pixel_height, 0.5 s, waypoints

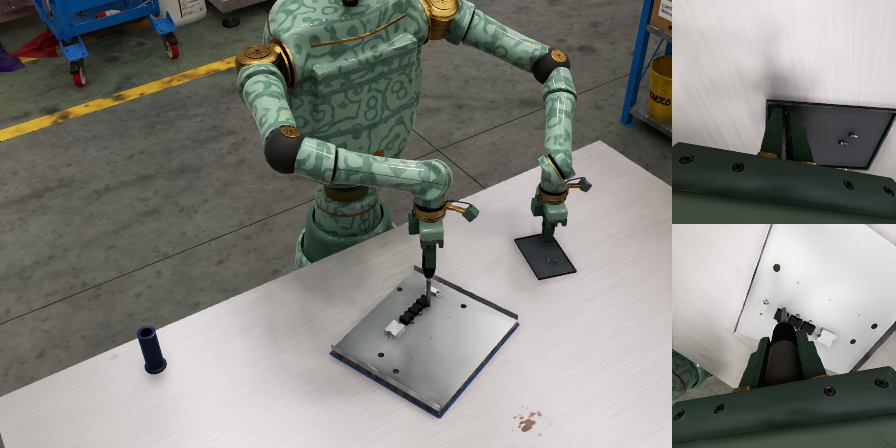R 135 1213 1328, 1 100 1, -1 1 -100, 29. L 445 1365 1553, 0 100 0, 8 0 -100, 6. Base. Camera 1380, -4 64 77, 100 5 0

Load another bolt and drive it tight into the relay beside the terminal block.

R429257164501500500471 L546233020500500501499 B500500500
